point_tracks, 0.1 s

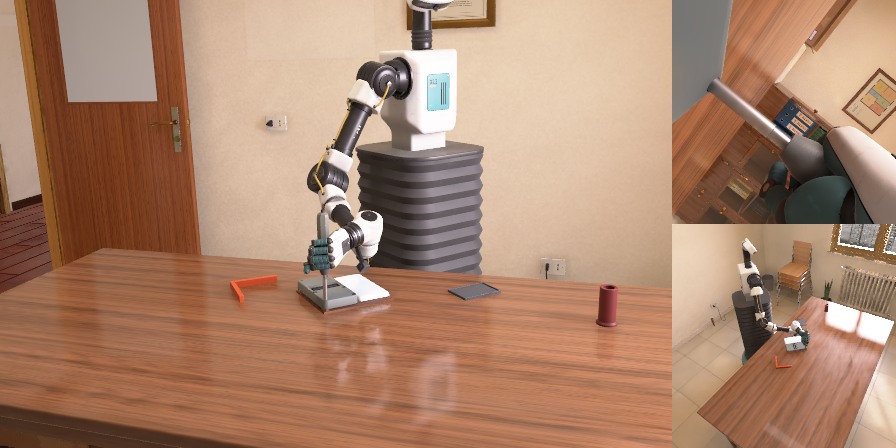R -91 92 1735, -98 16 -10, 15 37 -92, 0, tips 35 64 103, 20 38 68, 5 36 68, -9 33 64, -22 31 61. Base. Camera 653, -4 -97 -25
0: (345.8, 252.6, 1.747)
1: (297.2, 259.1, 1.745)
2: (298.0, 262.5, 1.726)
3: (0.035, 0.064, 0.103)
4: (0.020, 0.038, 0.068)
5: (0.005, 0.036, 0.068)
6: (-0.009, 0.033, 0.064)
7: (-0.022, 0.031, 0.061)
base: (0.000, 0.000, 0.000)

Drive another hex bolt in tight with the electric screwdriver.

0: (348.9, 237.2, 1.732)
1: (299.4, 238.5, 1.729)
2: (300.0, 241.9, 1.711)
3: (0.034, 0.065, 0.102)
4: (0.021, 0.046, 0.059)
5: (0.005, 0.046, 0.058)
6: (-0.009, 0.043, 0.052)
7: (-0.021, 0.040, 0.048)
